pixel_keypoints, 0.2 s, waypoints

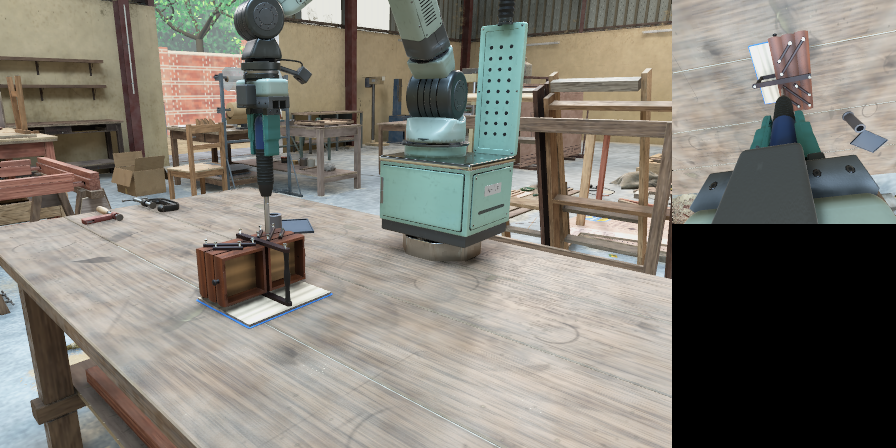R -132 -140 912, 1 97 25, -72 -17 68, 31. Camera 389, -1 -97 -26

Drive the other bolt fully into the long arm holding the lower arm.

R425286502432386513425386490
